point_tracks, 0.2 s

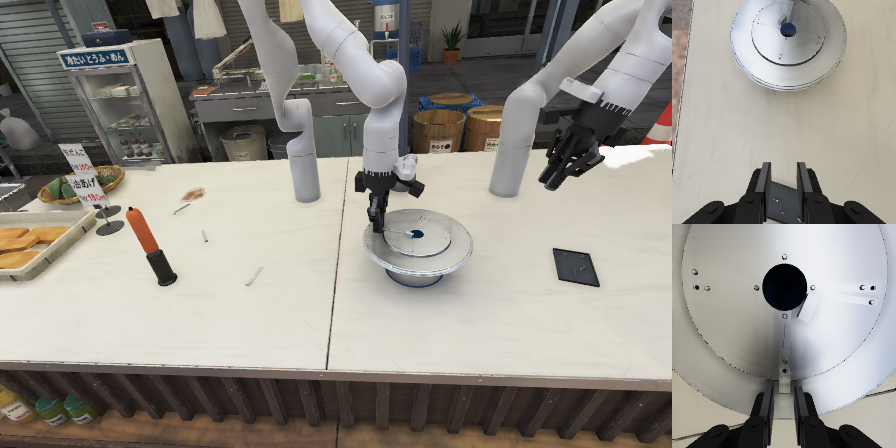R 102 -7 775, 6 81 58, -33 57 -76, 18. L 431 -97 641, -27 77 57, 8 -58 81, 23. Camera 574, -8 -81 -58
0: (378.9, 175.0, 0.705)
1: (379.5, 215.6, 0.790)
2: (375.9, 224.4, 0.761)
10: (597.0, 115.9, 0.572)
11: (547.6, 169.4, 0.659)
12: (557.8, 179.2, 0.624)

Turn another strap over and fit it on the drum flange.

0: (378.1, 169.4, 0.697)
1: (378.8, 210.6, 0.783)
2: (375.1, 220.5, 0.750)
10: (597.2, 115.8, 0.572)
11: (547.8, 169.4, 0.658)
12: (557.9, 179.2, 0.624)
